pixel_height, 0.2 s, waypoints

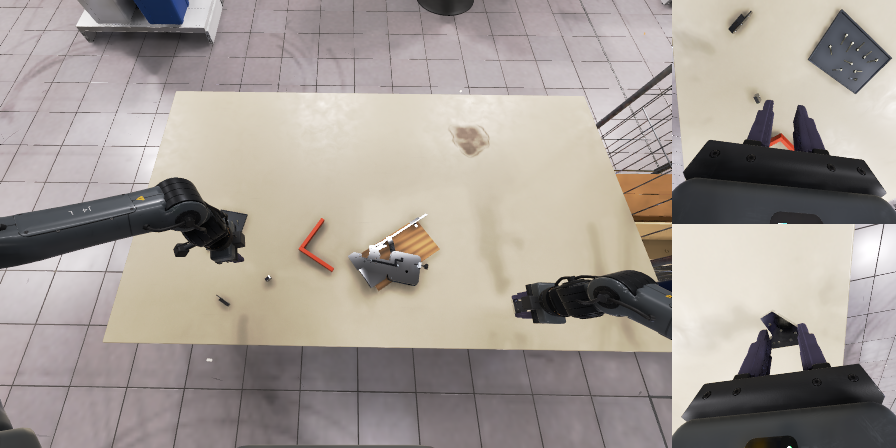R 519 811 66, 0 100 1, -3 1 -100, 38. L -272 743 203, 1 100 0, -17 0 98, 30. Base. Head 0 69. Camera 892, 0 93 36, 100 0 0

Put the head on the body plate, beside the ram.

R509299096499486500494 L236251149500500500500 B500500500 E500500
